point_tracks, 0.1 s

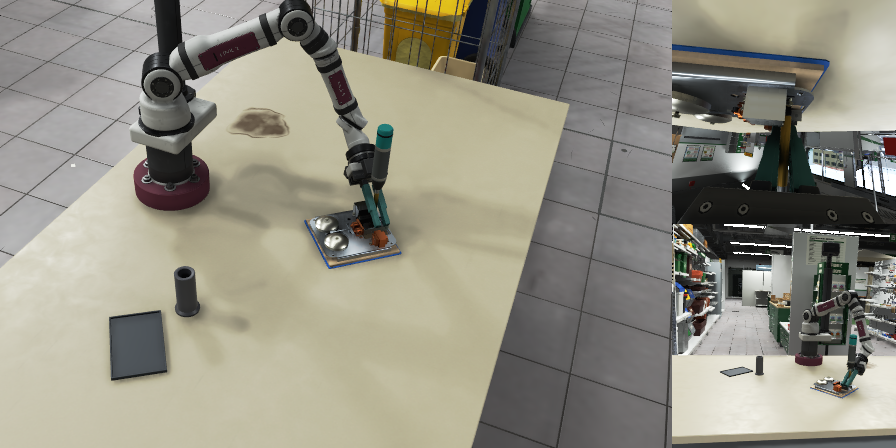R 99 -6 1606, 26 93 -26, 94 -17 31, 10. Camera 1820, 7 -76 -64
0: (365.4, 170.0, 1.637)
1: (374.0, 221.2, 1.602)
2: (386.3, 218.9, 1.611)

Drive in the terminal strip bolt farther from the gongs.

0: (365.4, 170.2, 1.637)
1: (375.6, 221.5, 1.606)
2: (384.0, 219.9, 1.612)
